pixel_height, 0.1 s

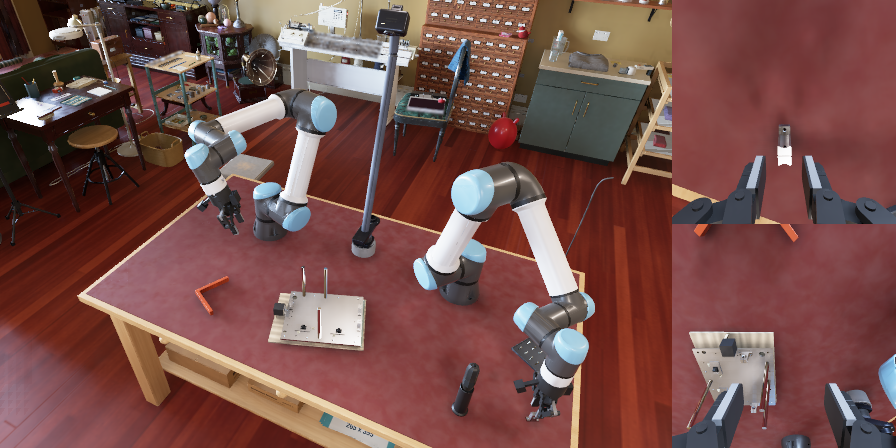R -323 950 1229, 34 94 -3, 9 0 100, 62. L 598 1182 700, 0 100 -1, 0 1 100, 29. Camera 1252, 1 61 79, 100 -2 0

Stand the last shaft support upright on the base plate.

L537406068500500500500
